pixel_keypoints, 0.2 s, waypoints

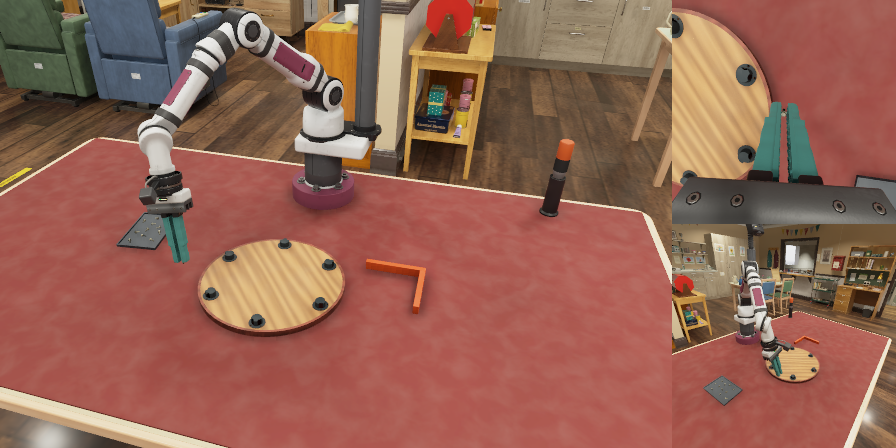R -318 66 1086, 11 94 32, -98 4 22, 6. Camera 724, 1 -84 -54

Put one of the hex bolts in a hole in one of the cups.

R340479464358559479350558479
